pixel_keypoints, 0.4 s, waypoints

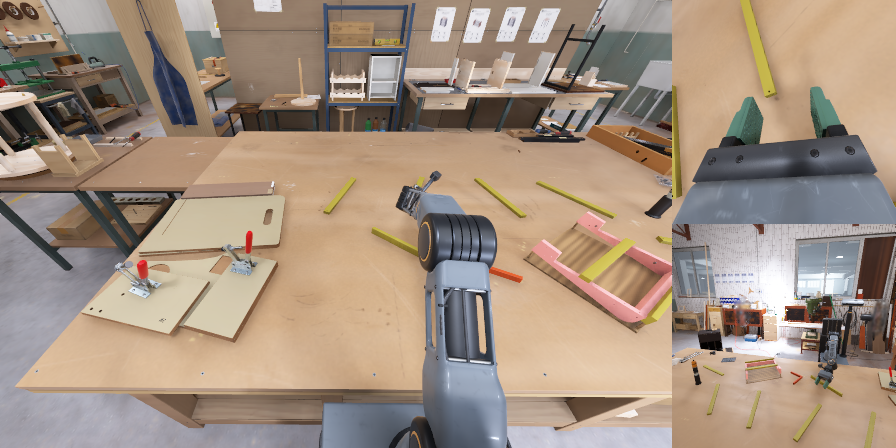R 304 -80 885, 45 -5 89, 80 47 -37, 60. Base. Camera 1383, 0 -76 -65

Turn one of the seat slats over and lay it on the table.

R572459578564454569584461576 B500500500
